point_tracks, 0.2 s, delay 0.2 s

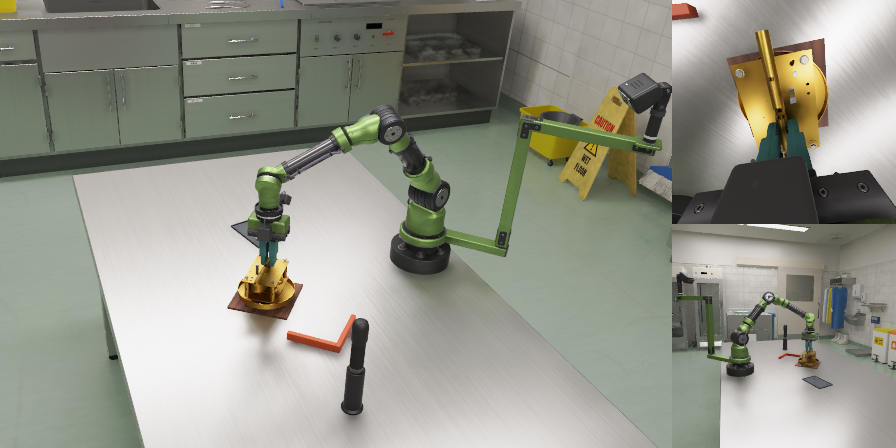R -169 89 1786, -5 87 49, -97 -15 17, 12. Camera 1079, 7 -87 -50
0: (268.0, 216.5, 1.727)
1: (273.9, 259.2, 1.783)
2: (261.8, 257.2, 1.788)

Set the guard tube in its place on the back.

0: (268.0, 216.8, 1.728)
1: (276.7, 260.0, 1.782)
2: (259.0, 257.1, 1.790)
